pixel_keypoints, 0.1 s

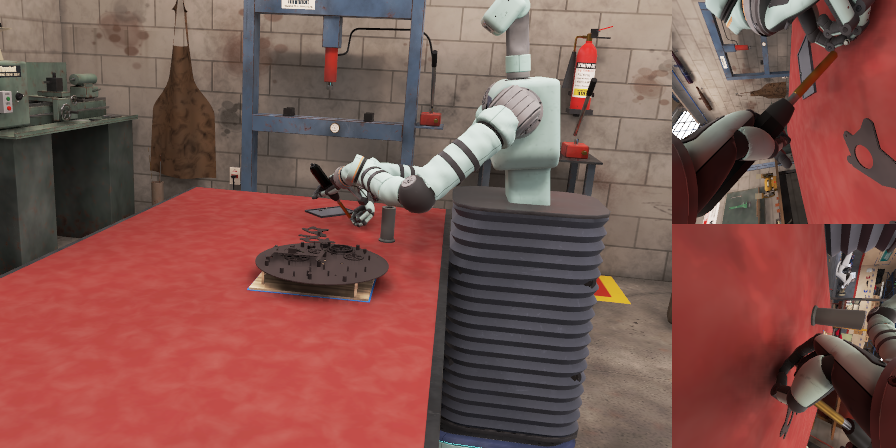R 53 4 2007, -66 75 -3, 43 35 -83, 0, tips 15 33 89, 16 44 91, 6 37 53. L -58 -77 1922, -76 58 28, 0 43 -90, 0, tips 14 -58 96, 17 -62 105, 4 -31 101. Base. Camera 501, 5 -97 -25

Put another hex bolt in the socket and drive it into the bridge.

R541459500515500500517503500t501504499i501495497m500500500 L512427503481465503482461503t503481485i500508499m501505497 B500500500
